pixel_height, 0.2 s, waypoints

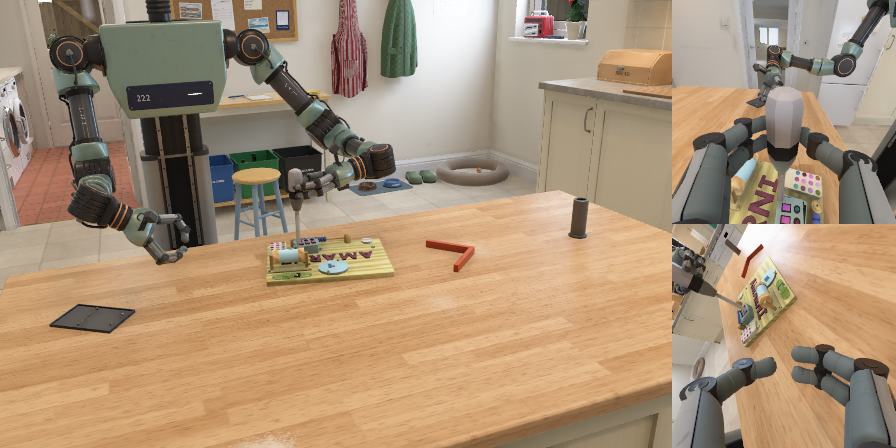R -369 510 1294, 77 57 27, -20 63 -76, 14, tips 0 -16 129, 12 15 131, -12 15 131. L -112 421 1441, -92 19 -33, -34 0 94, 27, tips 0 22 144, 12 -23 146, -12 -22 146. Base. Camera 617, -1 34 94, 100 4 0

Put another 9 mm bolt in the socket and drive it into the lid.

R186246107500500500501i500500500m500500500 L297187197500500500485t500469485i500525490m500525490 B500500500
